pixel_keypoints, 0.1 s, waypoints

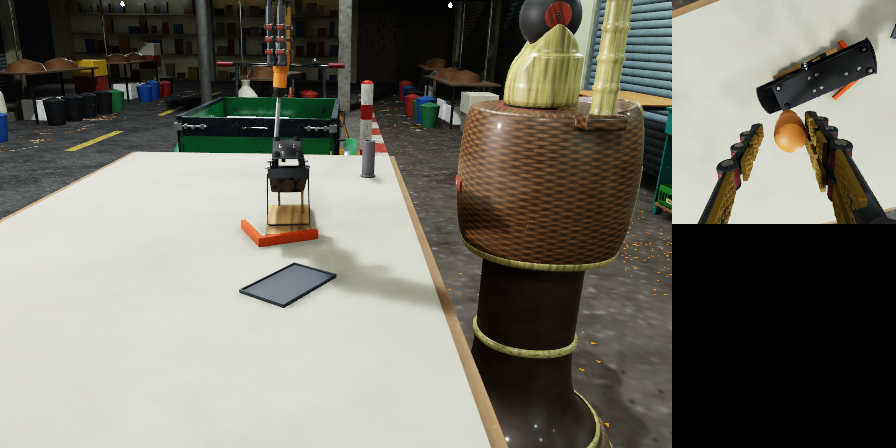R -123 -385 1264, -1 95 32, -28 30 -91, 50. Base. Camera 400, 1 -95 -31

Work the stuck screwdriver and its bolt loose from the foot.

R445165501450247502441249501 B500500500
